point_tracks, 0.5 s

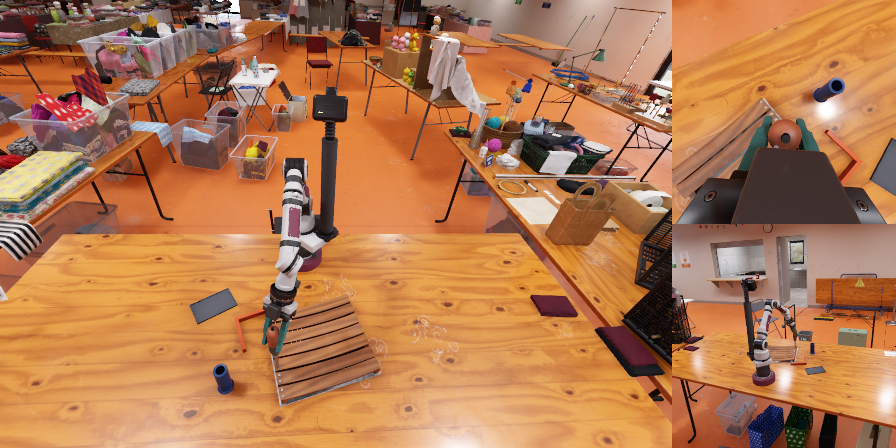R -175 327 851, -23 94 26, -89 -31 32, 34. Camera 979, 5 -78 -62
0: (279.4, 304.3, 0.819)
1: (279.6, 346.6, 0.842)
2: (263.2, 338.0, 0.860)

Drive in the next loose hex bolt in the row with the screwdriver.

0: (279.9, 305.3, 0.821)
1: (274.9, 344.6, 0.850)
2: (268.8, 341.4, 0.857)
